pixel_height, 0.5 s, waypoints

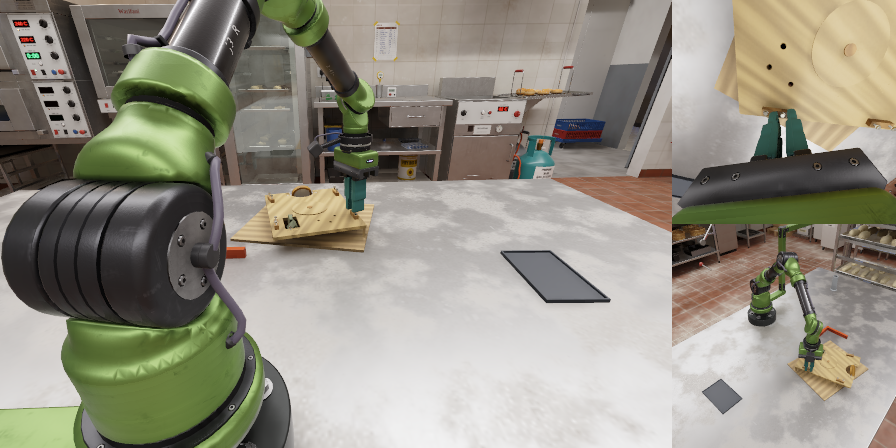R 39 256 645, 0 100 1, -55 0 84, 12. Camera 314, -1 43 90, 100 1 0

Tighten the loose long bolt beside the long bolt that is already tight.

R352203058499412500500
